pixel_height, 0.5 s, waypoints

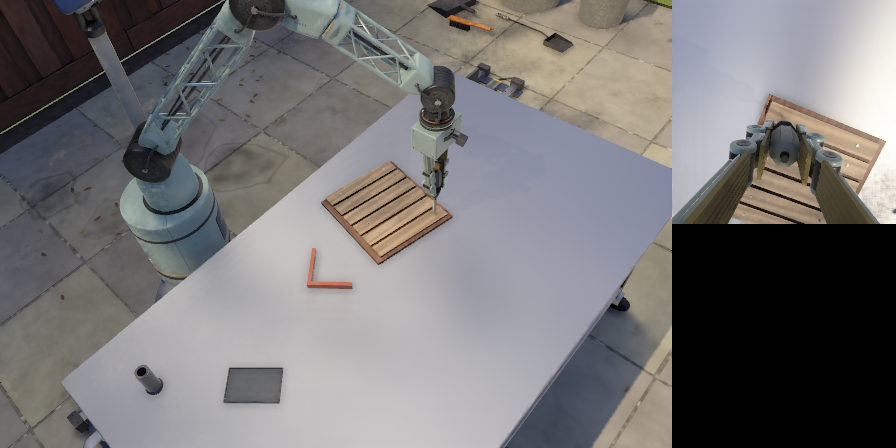R 160 1243 1119, 1 100 -2, -66 -1 -75, 30. Base. Camera 1404, -8 78 62, 99 10 0

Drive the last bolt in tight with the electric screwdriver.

R434185151500500500485
